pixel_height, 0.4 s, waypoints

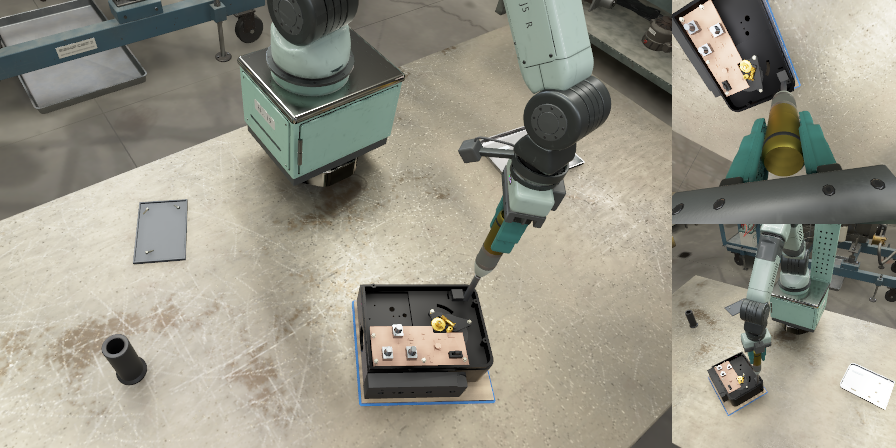R 296 589 441, -1 100 -7, 18 7 98, 33. Camera 829, 6 80 60, 100 -8 0

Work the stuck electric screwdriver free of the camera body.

R500232243501500499467
